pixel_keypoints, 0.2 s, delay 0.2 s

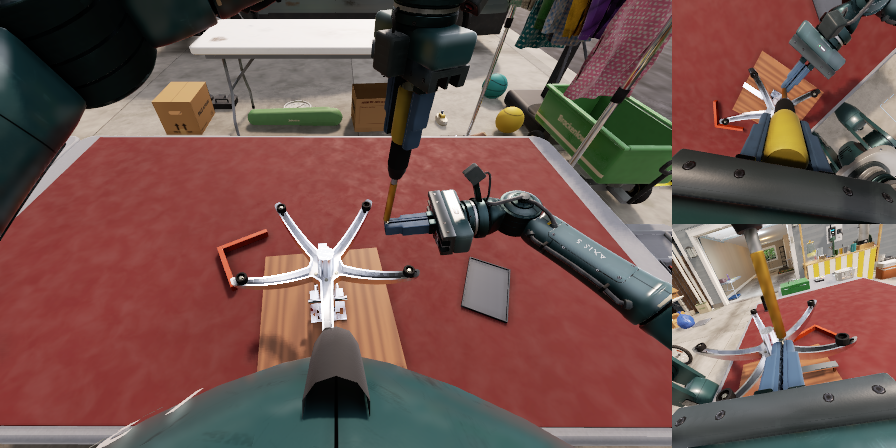R 98 5 515, -99 10 12, 0 -73 69, 2. L 85 -121 379, -1 68 73, 43 67 -61, 34. Base. Head 0 47. Camera 604, 0 -68 -73

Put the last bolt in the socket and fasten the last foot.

R623494507554509511553500503 L585195497568364526560354471 B500500500
